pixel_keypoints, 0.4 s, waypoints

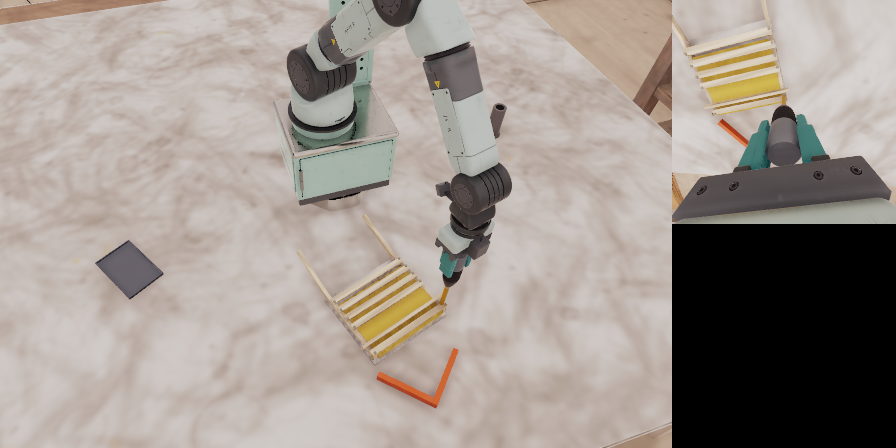R 236 79 979, 0 62 78, 83 -43 34, 36. Camera 1010, 0 -62 -78

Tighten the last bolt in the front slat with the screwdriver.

R631503508614562513622555500
